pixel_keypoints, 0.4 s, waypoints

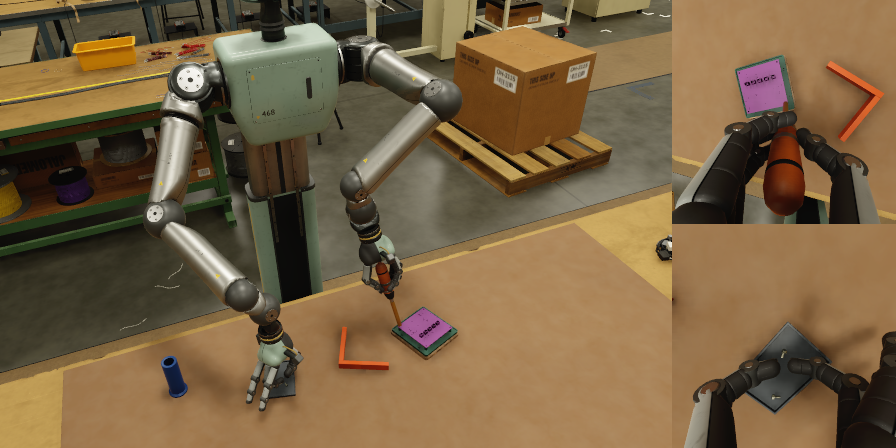R -131 398 1437, 16 85 50, -61 48 -62, 7, tips 0 -13 129, 23 102 129, 0 11 131, -23 102 129. L 138 160 1494, 32 85 42, -89 43 -18, 22, tips 0 22 144, 23 4 141, 0 -18 146, -23 -11 147. Base. Camera 1190, -5 -81 -59

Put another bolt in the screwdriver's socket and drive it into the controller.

R438678500452725500445735500t500500500i500500500m500500500r500500501 L532530507543590504552582502t500480492i500500500m500515494r500516493 B500500500
